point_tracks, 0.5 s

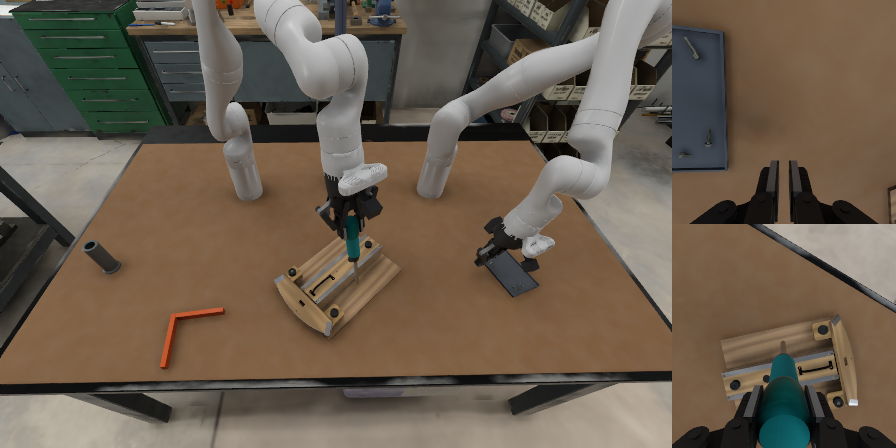R 31 3 639, 12 73 67, -84 43 -32, 34. L 403 95 831, -19 60 78, -88 25 -41, 8. Camera 772, 0 -65 -76
0: (344.0, 177.0, 0.559)
1: (360.2, 219.2, 0.648)
2: (339.0, 230.2, 0.630)
10: (510.3, 232.6, 0.737)
11: (478.9, 259.4, 0.825)
12: (485.8, 256.4, 0.836)

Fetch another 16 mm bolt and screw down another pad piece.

0: (314.3, 194.4, 0.517)
1: (323.1, 237.5, 0.608)
2: (314.4, 241.7, 0.601)
10: (515.6, 218.0, 0.777)
11: (497.7, 253.2, 0.848)
12: (506.5, 250.7, 0.854)
